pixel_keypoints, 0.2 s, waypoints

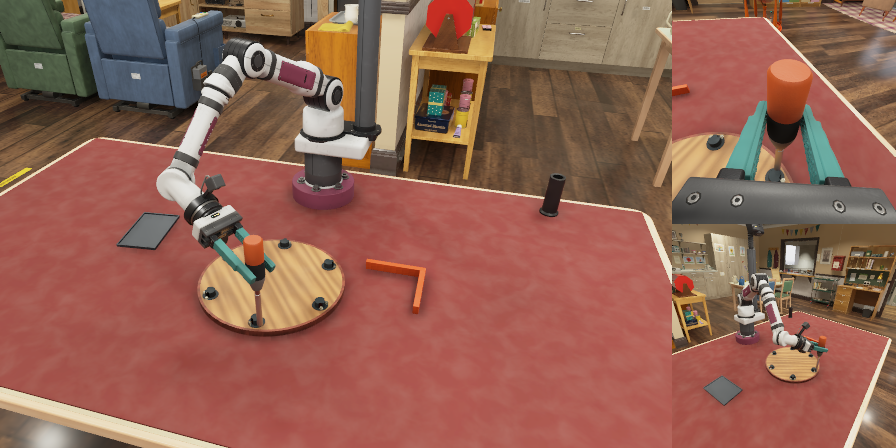R -135 81 925, 69 66 -30, -66 40 -63, 34. Camera 724, 1 -84 -54

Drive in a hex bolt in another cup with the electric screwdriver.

R379499499431558496413575503
